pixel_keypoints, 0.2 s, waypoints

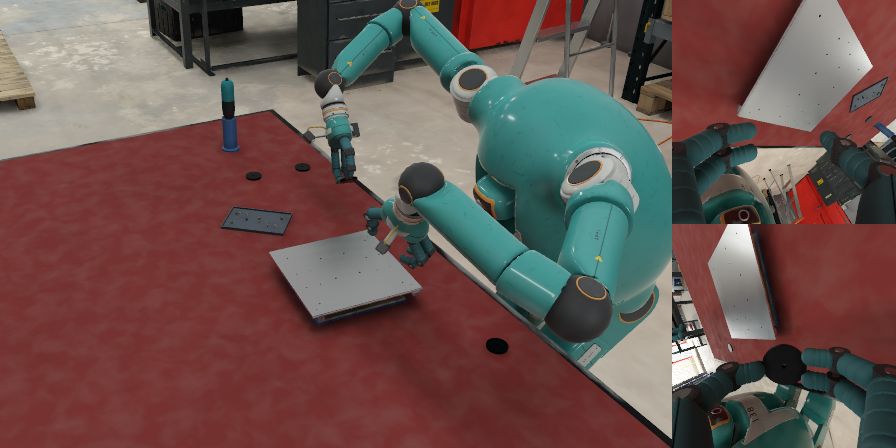R 29 -98 1707, 19 96 -21, -15 24 96, 32, tips 0 -26 130, 12 23 130, -12 23 130. L 104 39 1391, -13 42 90, -78 -61 18, 61, tips 0 45 144, 12 -33 133, -12 -32 133. Base. Camera 913, 2 -86 -52

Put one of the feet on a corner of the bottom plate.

R497361504511420493509433483t500507497i500494498m500495498 L559481525528494523560524532t500491490i500501498m500500499
